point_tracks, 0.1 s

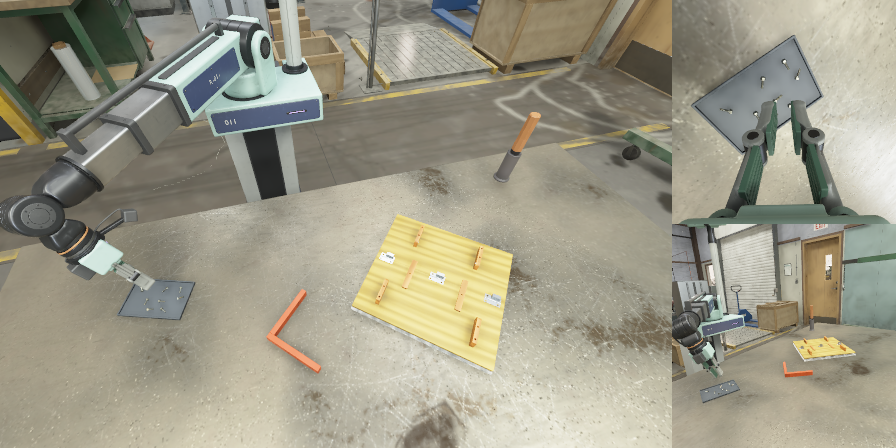R -422 124 664, 37 61 70, 79 19 -58, 14. Base. Camera 670, -1 -64 -77
0: (90.8, 249.9, 0.580)
1: (138.9, 277.4, 0.674)
2: (145.5, 282.0, 0.654)
base: (0.000, 0.000, 0.000)

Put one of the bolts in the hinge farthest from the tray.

0: (82.8, 255.0, 0.592)
1: (141.8, 277.8, 0.679)
2: (142.2, 285.4, 0.650)
